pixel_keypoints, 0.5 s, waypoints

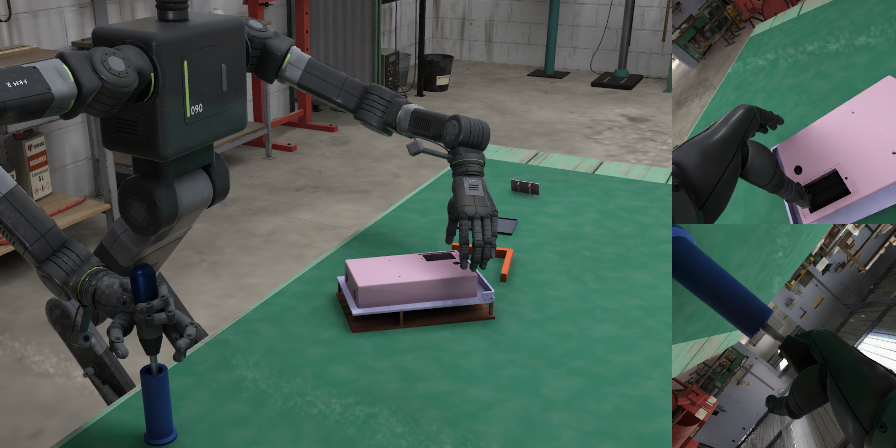R -244 165 1066, 26 42 -87, 96 2 30, 57, tips 15 13 124, 24 84 126, 6 86 125, -10 37 76, -22 36 73. L 227 49 1507, -10 93 34, -15 -36 92, 96, tips 15 12 123, 22 -105 124, 4 -106 126, -13 -107 122, -28 -102 103. Base. Camera 719, -1 -93 -37

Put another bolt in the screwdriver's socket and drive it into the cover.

R303534472290599475325597465t500516500i500485500m500481500r500503490l501503486 L631447499612521498629556502t500500500i500500500m500500500r500500500l499498499 B500500500
